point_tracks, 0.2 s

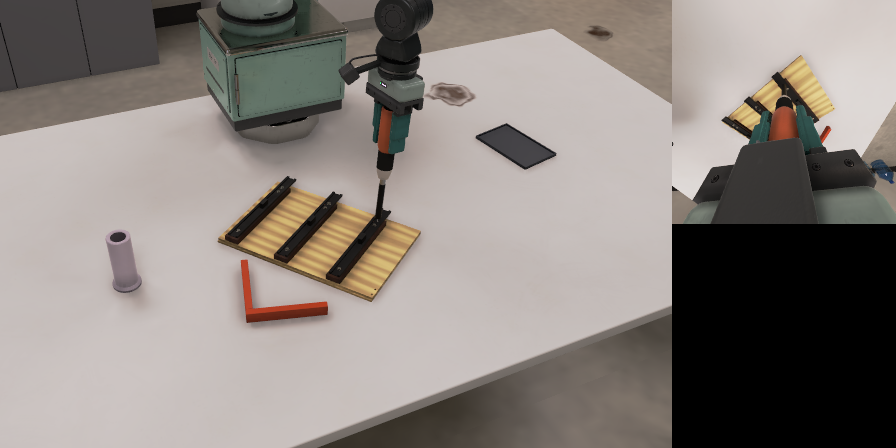R 91 -145 1299, -7 83 56, 55 50 -67, 35. Camera 884, 2 -78 -63
0: (395.6, 73.8, 1.232)
1: (378.4, 132.5, 1.317)
2: (397.5, 145.9, 1.281)

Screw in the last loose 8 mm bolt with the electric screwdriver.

0: (389.5, 78.8, 1.215)
1: (380.8, 139.7, 1.295)
2: (387.8, 145.0, 1.282)
